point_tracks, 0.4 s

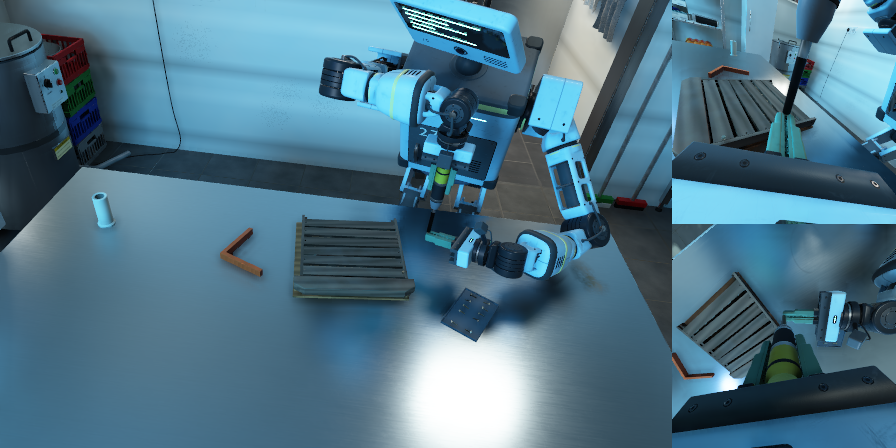R 253 -92 1210, -7 77 63, 93 28 -24, 32. L 250 33 1305, -84 -27 48, 54 -49 68, 2. Base. Camera 937, 7 -78 -63
0: (449.4, 142.3, 1.135)
1: (428.3, 182.7, 1.216)
2: (449.3, 188.2, 1.204)
10: (474.5, 248.7, 1.247)
11: (431.8, 233.3, 1.312)
12: (428.3, 237.6, 1.297)
base: (0.000, 0.000, 0.000)

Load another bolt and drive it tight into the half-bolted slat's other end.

0: (448.9, 143.9, 1.138)
1: (431.4, 185.1, 1.217)
2: (445.3, 188.8, 1.209)
10: (474.5, 248.4, 1.248)
11: (431.9, 232.8, 1.312)
12: (428.3, 237.2, 1.297)
